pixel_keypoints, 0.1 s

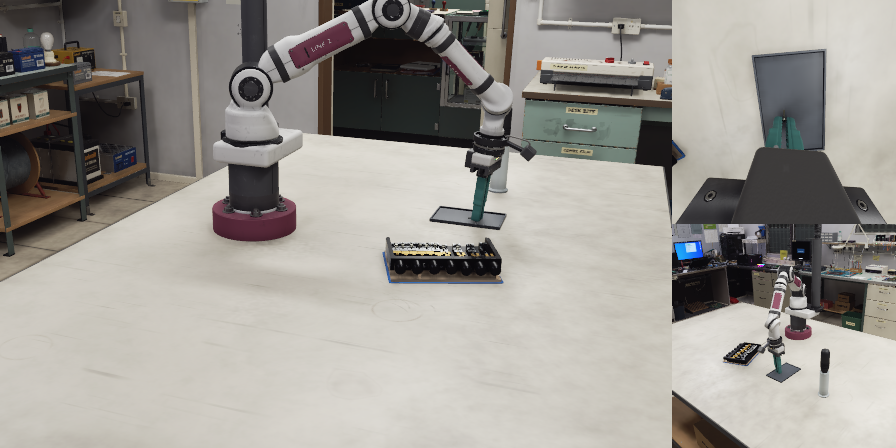R 298 -21 1628, -9 92 37, 50 -28 82, 6. Camera 532, 1 -94 -33

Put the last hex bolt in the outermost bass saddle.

R649403498637485501642481497
